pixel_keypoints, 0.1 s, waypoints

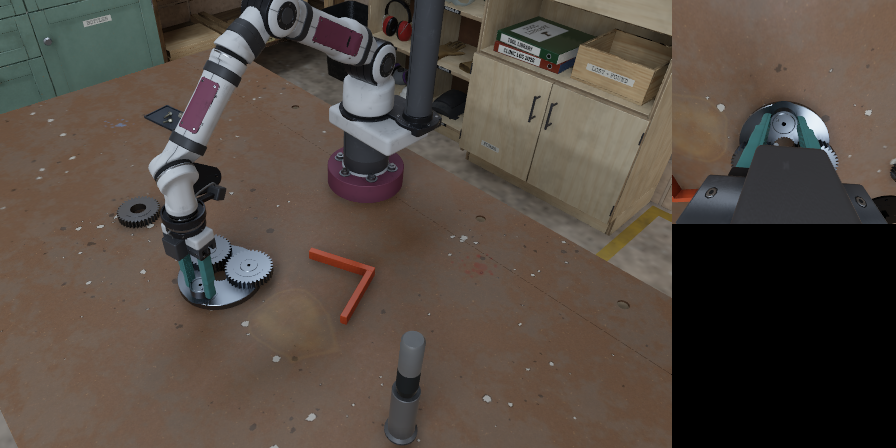R -239 108 995, 0 76 65, -83 -36 43, 37. Camera 758, 0 -76 -65

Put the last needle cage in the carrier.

R354518504369597511361590496
